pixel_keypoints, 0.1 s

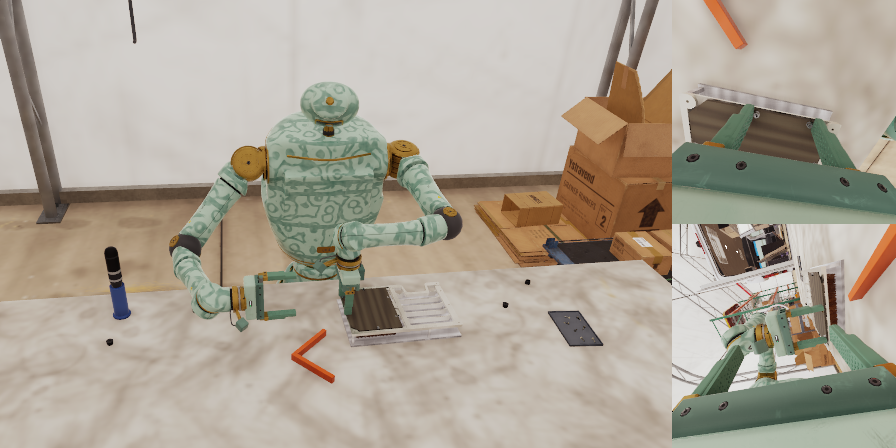R -116 184 1460, 98 -6 18, -4 87 49, 110. L 25 216 1572, -6 87 49, -17 -49 85, 74. Base. Camera 1013, 4 -87 -49

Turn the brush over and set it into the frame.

R409609500 L511560500506600498511627503 B500500500
